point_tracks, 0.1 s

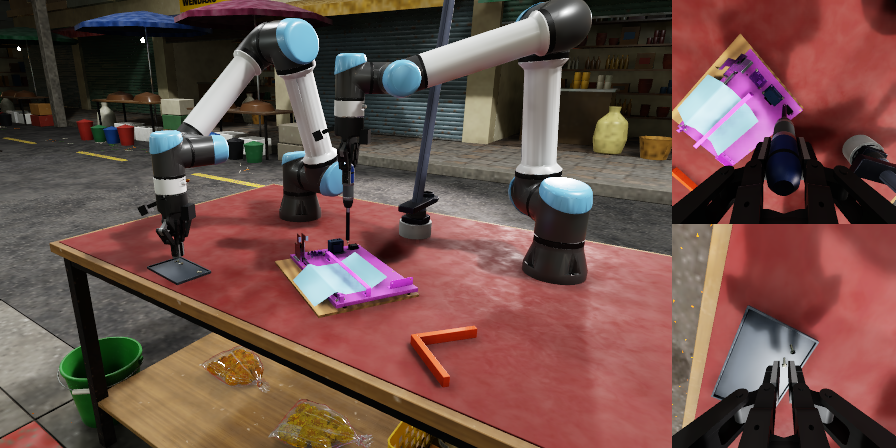R -413 61 1202, 0 95 31, 25 -30 92, 10. L 33 -130 1210, -1 95 30, 30 -29 91, 29. Camera 482, 0 -95 -31
0: (171.5, 202.1, 1.165)
1: (173.2, 248.5, 1.189)
2: (179.7, 244.6, 1.216)
10: (348.2, 126.9, 1.173)
11: (349.9, 171.7, 1.232)
12: (344.8, 175.2, 1.187)

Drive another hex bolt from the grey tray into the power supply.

0: (173.0, 204.1, 1.166)
1: (174.7, 250.5, 1.189)
2: (181.1, 246.5, 1.217)
10: (348.4, 129.4, 1.174)
11: (348.6, 175.0, 1.220)
12: (346.5, 176.5, 1.202)
